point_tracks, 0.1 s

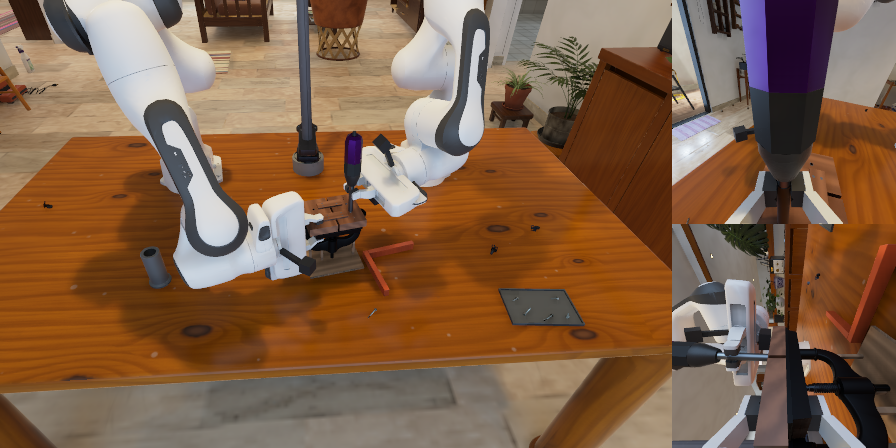R -40 10 841, 88 -29 37, -1 78 63, 34. L 36 -71 826, -88 36 -32, -47 -62 63, 10. Camera 669, 1 -78 -63
0: (262.9, 244.8, 0.796)
1: (316.2, 217.7, 0.824)
2: (316.6, 237.1, 0.858)
10: (399.7, 171.3, 0.864)
11: (348.7, 185.2, 0.836)
12: (355.9, 193.4, 0.817)

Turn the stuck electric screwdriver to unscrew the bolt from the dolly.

0: (263.0, 244.6, 0.796)
1: (316.5, 223.6, 0.834)
2: (316.7, 230.9, 0.846)
10: (399.0, 171.4, 0.864)
11: (349.0, 186.4, 0.833)
12: (353.7, 191.8, 0.821)
